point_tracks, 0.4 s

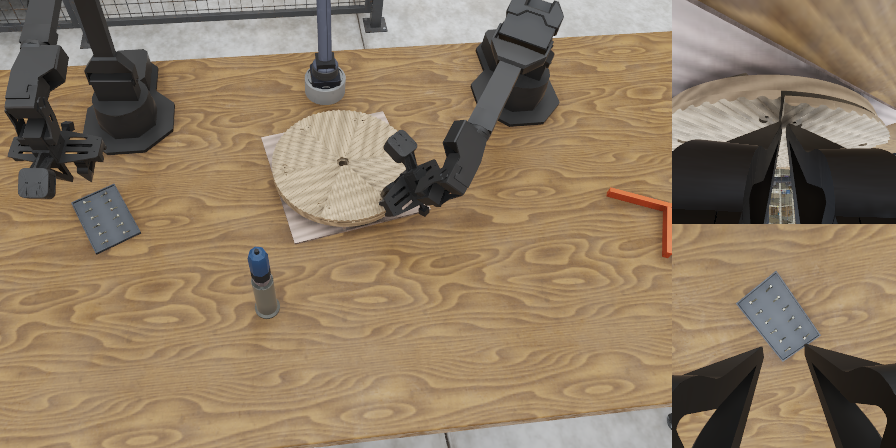R -473 -85 1026, -1 47 88, 100 0 1, 34. L 101 -62 1148, -51 6 86, -71 54 -45, 3. Camera 1744, 2 -55 -84
0: (49.6, 137.8, 0.920)
1: (63.7, 177.1, 1.026)
2: (93.3, 177.2, 1.026)
10: (421.0, 186.2, 1.045)
11: (380.0, 195.8, 1.143)
12: (387.5, 190.0, 1.153)

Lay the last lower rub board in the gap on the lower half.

0: (49.6, 137.8, 0.920)
1: (63.7, 177.0, 1.026)
2: (93.2, 177.2, 1.026)
10: (420.9, 186.4, 1.048)
11: (380.3, 195.5, 1.146)
12: (386.8, 190.5, 1.155)
